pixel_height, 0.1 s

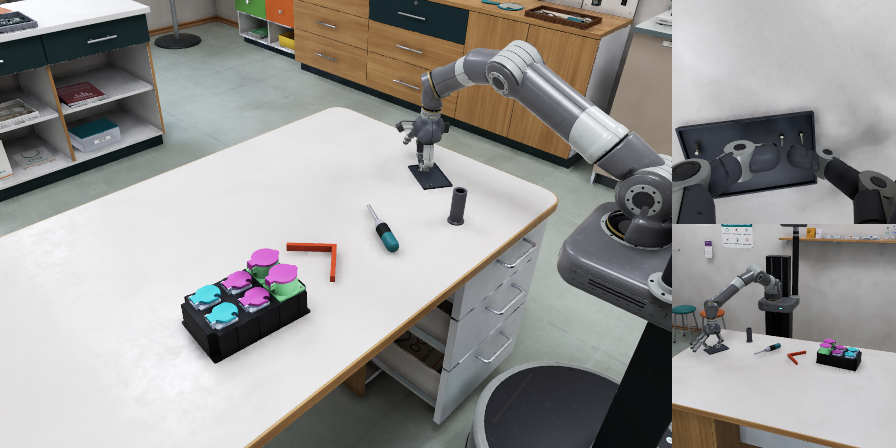R 285 887 1616, -5 100 7, -8 -8 99, 6, tips 0 -16 158, 30 124 157, 0 13 160, -30 124 157. Base. Camera 915, 1 57 82, 100 -1 0

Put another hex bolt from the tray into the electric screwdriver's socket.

R420166018500497500501t500501499i500500500m500500500r500501500
